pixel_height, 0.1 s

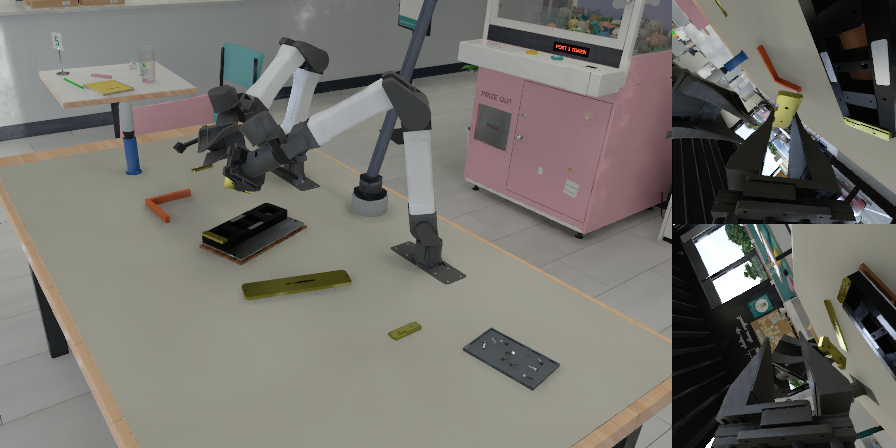R -310 536 1395, 6 15 -99, 22 96 16, 37. L -216 590 1358, -72 52 46, -7 61 -79, 23. Camera 723, 1 45 89, 100 -3 0

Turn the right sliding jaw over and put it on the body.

R189162166510516486501 L242189113481512494490
